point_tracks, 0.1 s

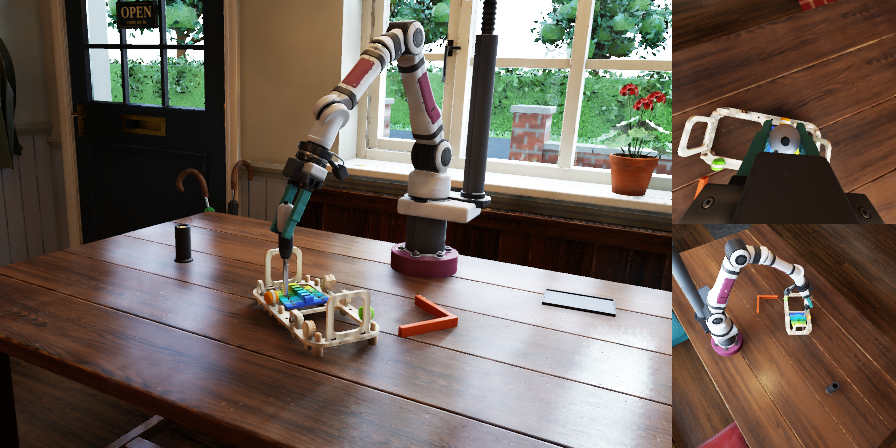R -105 11 1131, -39 92 -2, -56 -23 80, 35. Camera 471, 3 -97 -24
0: (305.2, 171.4, 1.133)
1: (287.7, 231.9, 1.110)
2: (274.0, 225.3, 1.153)

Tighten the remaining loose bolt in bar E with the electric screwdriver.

0: (304.6, 170.8, 1.136)
1: (283.1, 229.1, 1.125)
2: (277.9, 226.7, 1.142)
